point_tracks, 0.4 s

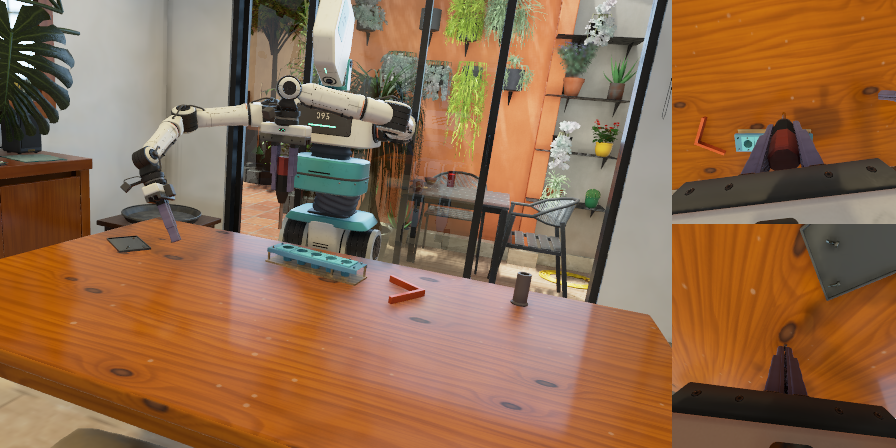R -488 41 1510, 36 93 -1, 0 1 100, 2. L -145 -103 1349, -9 97 25, -94 -16 30, 34. Base. Camera 500, 10 -97 -23
0: (160.5, 199.8, 1.510)
1: (173.3, 236.7, 1.499)
2: (175.6, 236.5, 1.521)
10: (284.3, 140.7, 1.320)
11: (272.7, 183.7, 1.357)
12: (290.8, 186.5, 1.341)
base: (0.000, 0.000, 0.000)

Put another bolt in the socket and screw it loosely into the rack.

0: (174.8, 205.5, 1.498)
1: (196.5, 236.8, 1.475)
2: (194.9, 239.6, 1.490)
10: (284.4, 140.0, 1.320)
11: (278.4, 183.9, 1.352)
12: (285.1, 184.9, 1.346)
